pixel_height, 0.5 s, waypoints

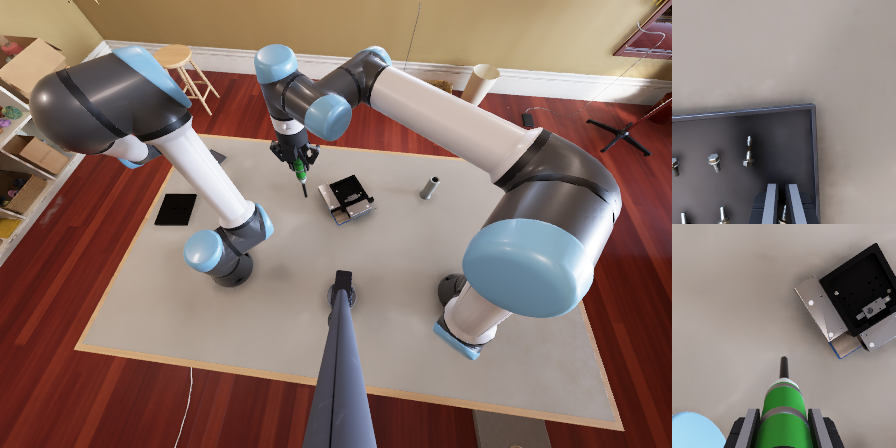R -109 524 436, 0 100 2, 99 0 -12, 31. L -637 813 666, -8 99 -9, -56 -12 -82, 7. Camera 842, 0 91 42, 100 0 0

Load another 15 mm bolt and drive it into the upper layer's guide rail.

R298163319500500500469 L195166026511501492501
